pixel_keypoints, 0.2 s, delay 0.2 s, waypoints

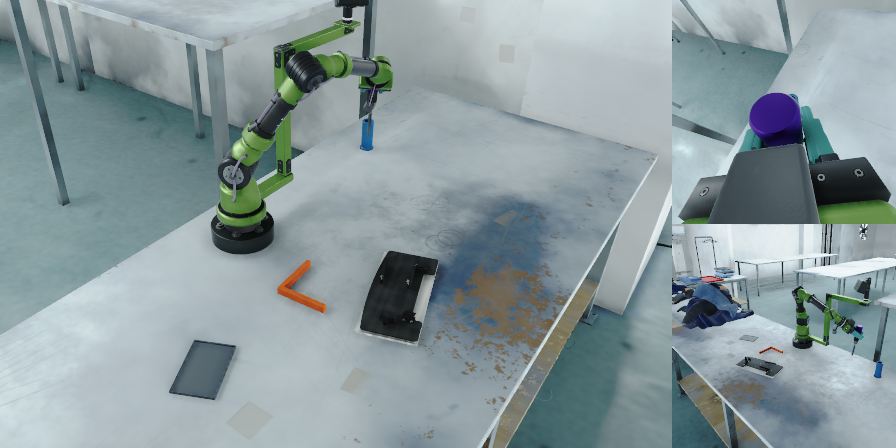R 111 -414 1904, -3 0 100, 100 8 3, 42. Camera 1005, 3 -82 -56

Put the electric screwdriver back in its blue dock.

R537265541526278538542280538
